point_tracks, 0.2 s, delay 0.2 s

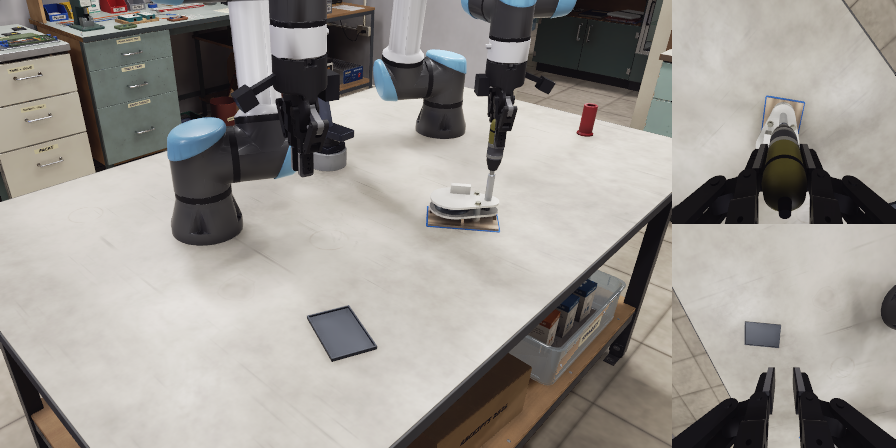R -50 -98 853, 0 87 49, -46 -43 77, 18. L 329 -184 1184, 2 87 49, 1 49 -87, 33. Camera 628, 0 -87 -50
0: (298.9, 74.0, 0.794)
1: (306.7, 160.4, 0.838)
2: (295.7, 151.3, 0.868)
10: (504.1, 73.5, 1.125)
11: (500.0, 137.1, 1.161)
12: (493.5, 127.8, 1.207)

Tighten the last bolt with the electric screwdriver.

0: (298.9, 74.0, 0.794)
1: (306.7, 160.4, 0.838)
2: (295.7, 151.4, 0.868)
10: (503.9, 76.6, 1.128)
11: (499.1, 139.0, 1.168)
12: (493.8, 131.4, 1.206)
